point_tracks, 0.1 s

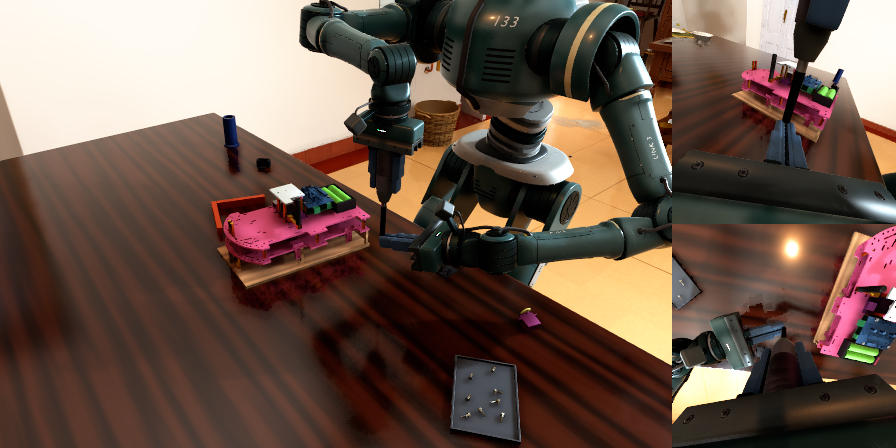R 88 -74 939, 0 85 52, -85 -27 45, 32. L 97 32 995, -83 -7 56, 53 -44 73, 2. Base. Camera 634, 0 -86 -51
0: (387.9, 117.5, 0.877)
1: (397.4, 185.3, 0.928)
2: (371.6, 178.5, 0.951)
10: (446.0, 245.9, 0.928)
11: (388.8, 237.1, 1.003)
12: (383.5, 242.3, 0.987)
base: (0.000, 0.000, 0.000)

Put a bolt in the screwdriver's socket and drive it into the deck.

0: (387.5, 117.5, 0.877)
1: (389.6, 183.3, 0.934)
2: (379.5, 180.7, 0.943)
10: (446.3, 245.5, 0.928)
11: (388.6, 236.3, 1.001)
12: (383.8, 241.2, 0.987)
